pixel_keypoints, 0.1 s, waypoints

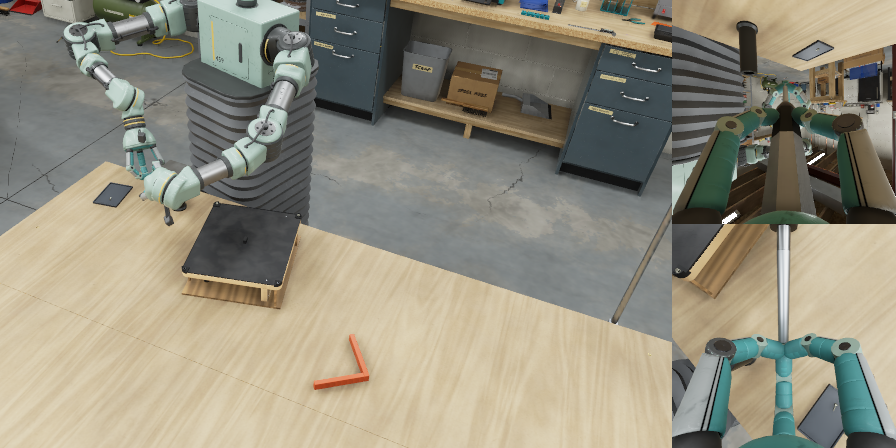R -551 -131 1773, 21 97 11, -97 19 13, 0, tips 0 -8 132, 7 4 133, -6 3 133. L -485 -110 1638, -41 -13 90, -73 64 -24, 22, tips 0 18 145, 12 -8 146, -20 -13 146. Base. Camera 1162, 8 -79 -61

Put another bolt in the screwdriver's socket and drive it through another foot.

R304372498317431500309433500t500504498i495497497m505497497 L328441500317442501325433499t502485492i475508485m527515482 B500500500
